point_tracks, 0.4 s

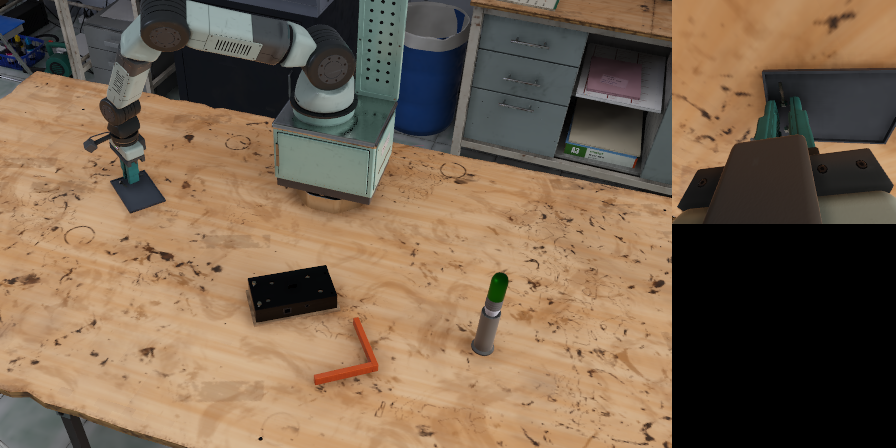R -541 -128 1858, -9 70 71, 65 59 -49, 15. Camera 1161, 3 -75 -66
0: (124.4, 139.1, 1.773)
1: (126.6, 171.0, 1.867)
2: (133.3, 178.3, 1.850)

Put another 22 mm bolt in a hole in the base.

0: (124.5, 139.1, 1.772)
1: (128.1, 172.5, 1.863)
2: (131.9, 176.7, 1.853)
